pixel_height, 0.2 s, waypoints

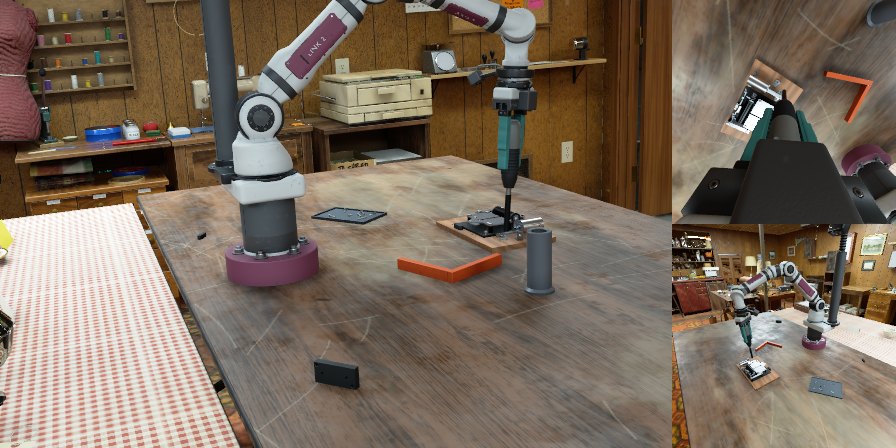R 307 287 1503, -9 100 -3, -68 -8 -73, 33. Camera 450, -2 25 97, 100 7 0

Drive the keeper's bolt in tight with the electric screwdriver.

R519161160496500507490
